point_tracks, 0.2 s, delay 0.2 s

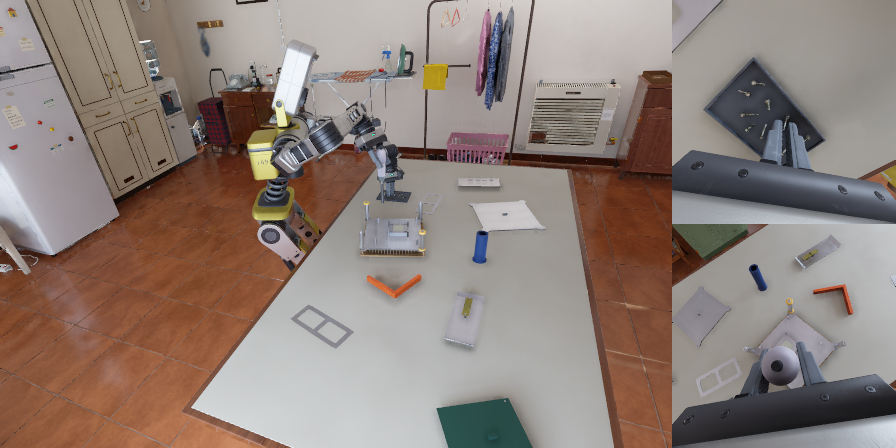R 173 -222 1414, 48 88 5, -71 42 -56, 35. L 256 -144 1829, 8 85 52, -96 20 -17, 7. Base. Camera 873, -9 -85 -52
0: (366.9, 133.0, 1.407)
1: (387.1, 159.8, 1.429)
2: (377.5, 164.7, 1.398)
10: (388.9, 169.1, 1.767)
11: (386.4, 193.0, 1.827)
12: (391.9, 191.9, 1.832)
base: (0.000, 0.000, 0.000)

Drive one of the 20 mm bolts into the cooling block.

0: (366.8, 132.8, 1.407)
1: (385.3, 160.4, 1.423)
2: (379.2, 163.6, 1.404)
10: (388.6, 171.0, 1.772)
11: (386.1, 194.8, 1.832)
12: (391.8, 193.7, 1.836)
